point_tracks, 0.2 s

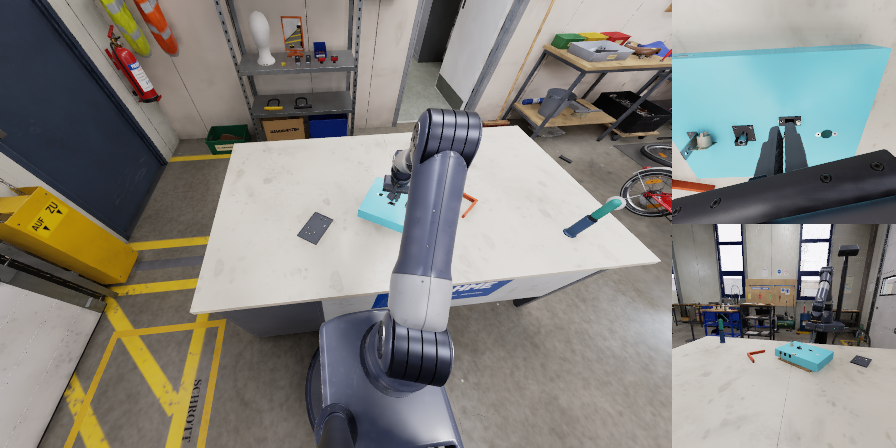R 240 -105 915, 9 43 90, -98 -14 16, 6. Base. Head -6 54. Camera 801, 0 -59 -81
0: (398.7, 179.7, 0.807)
1: (397.0, 197.8, 0.913)
2: (390.5, 197.0, 0.917)
base: (0.000, 0.000, 0.000)
head: (-0.103, 0.941)

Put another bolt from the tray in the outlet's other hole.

0: (401.6, 181.3, 0.819)
1: (398.3, 198.8, 0.926)
2: (392.5, 197.7, 0.930)
